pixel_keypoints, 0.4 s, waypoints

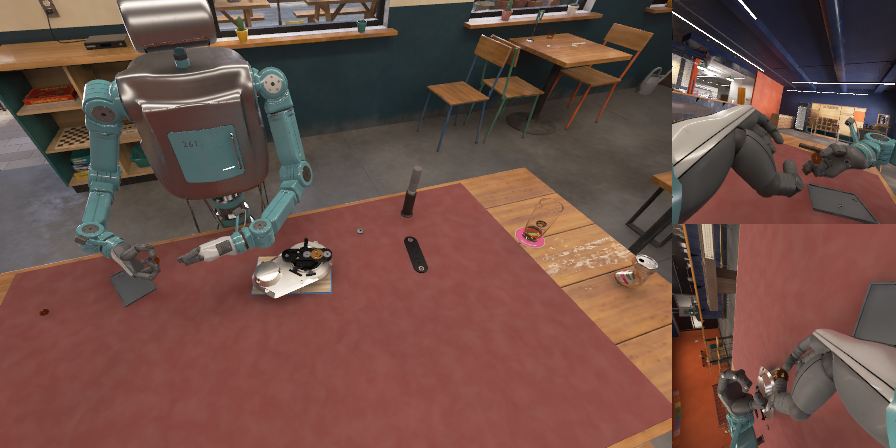R -512 102 903, 97 -21 -11, 22 96 15, 8, tips 17 32 106, 18 63 107, 7 45 63. L -428 91 890, -93 25 28, 21 -27 94, 18, tips 17 -24 106, 17 -70 108, 7 -44 74. Base. Camera 850, 1 -70 -71

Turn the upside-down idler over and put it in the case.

R300560515332546494334554494t500506497i501495498m500500501 L374539505343546503332555494t500500500i500500500 B500500500
